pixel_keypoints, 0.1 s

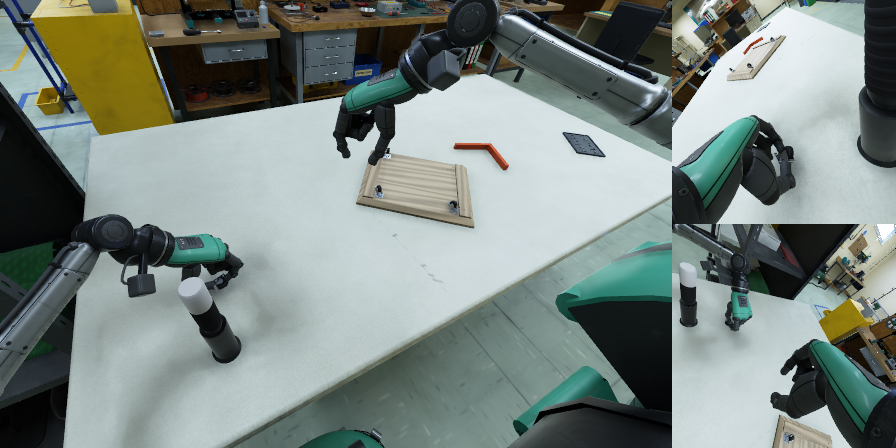R 39 -115 471, -6 68 73, -95 -27 17, 17, tips 15 24 125, 15 69 125, 7 44 74, -10 40 66, -21 39 60. L -228 119 568, 3 73 69, -79 43 -43, 4, tips 18 -33 107, 18 -59 108, 7 -45 63, -10 -43 56, -22 -42 51. Base. Head -27 40. Camera 524, 6 -68 -73

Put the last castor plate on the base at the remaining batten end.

R534281500532398501513391499t500500500i500500501m500499500r500500500l500500500 L359523510381592500389584498t501495496i501505497m500500500r499500500l500500500 E500500
